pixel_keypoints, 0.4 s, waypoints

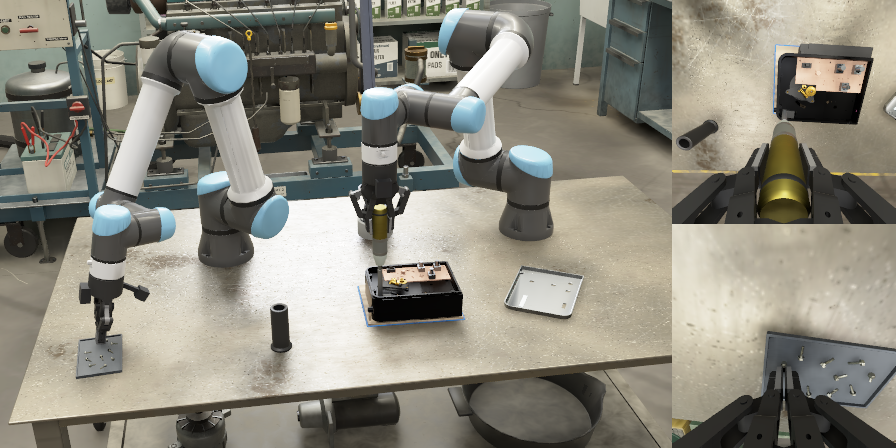R -526 244 1899, -18 92 35, 37 39 -84, 2. L 96 -2 1869, 2 91 42, 99 -8 13, 37. Camera 1045, -3 -90 -43

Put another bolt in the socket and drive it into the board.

R271590501265659499267664502 L542426502553500501532504502
